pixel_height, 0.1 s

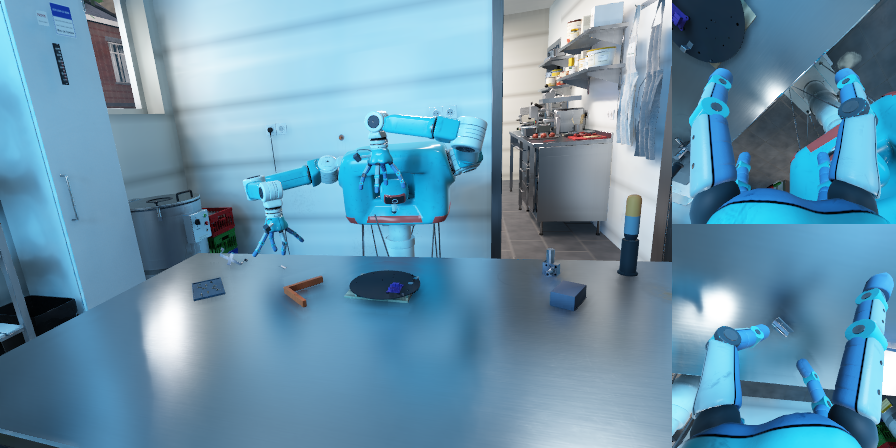R -242 414 1334, 1 100 1, -58 0 81, 47, tips 0 -30 123, 93 0 111, 0 31 123, -96 0 109. L 136 216 1323, 0 100 0, -95 0 31, 126, tips 0 73 123, 73 0 123, 0 -73 123, -73 0 123. Base. Camera 483, -2 24 97, 100 9 0

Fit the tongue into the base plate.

R280256042500500500501t500500500i503500497m500500500r500500500 L381185267 B500500500
